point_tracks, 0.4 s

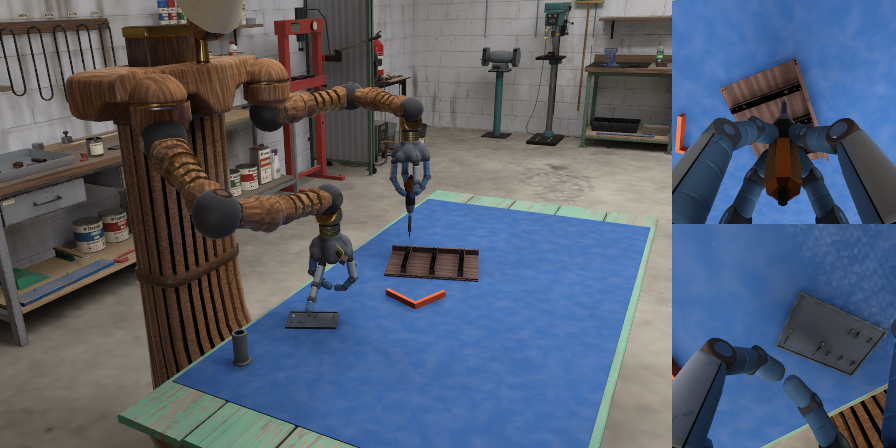R -7 190 1799, 5 92 39, -90 -13 43, 6, tips 0 -13 163, 146 0 158, 0 13 163, -144 0 159. L 257 -114 2146, 3 95 30, -20 -29 94, 24, tips 0 21 179, 22 0 178, 0 -23 179, -22 0 178. Base. Camera 866, -3 -94 -33
0: (330.2, 251.0, 1.753)
1: (336.5, 289.0, 1.794)
2: (328.5, 287.5, 1.805)
3: (0.000, -0.013, 0.163)
4: (0.146, 0.000, 0.158)
5: (0.000, 0.013, 0.163)
6: (-0.144, 0.000, 0.159)
10: (409.6, 156.1, 2.110)
11: (407.2, 188.7, 2.167)
12: (411.3, 191.8, 2.125)
13: (0.000, 0.021, 0.179)
14: (0.022, 0.000, 0.178)
15: (0.000, -0.023, 0.179)
16: (-0.022, 0.000, 0.178)
base: (0.000, 0.000, 0.000)

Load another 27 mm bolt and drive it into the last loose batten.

0: (331.2, 261.2, 1.776)
1: (336.9, 299.2, 1.813)
2: (328.1, 298.8, 1.818)
3: (0.000, -0.012, 0.163)
4: (0.145, 0.000, 0.158)
6: (-0.146, 0.000, 0.157)
10: (409.0, 161.4, 2.120)
11: (407.5, 194.1, 2.171)
12: (410.6, 196.2, 2.143)
13: (0.003, -0.005, 0.163)
14: (-0.010, 0.000, 0.158)
15: (-0.001, 0.015, 0.153)
16: (0.008, 0.000, 0.160)
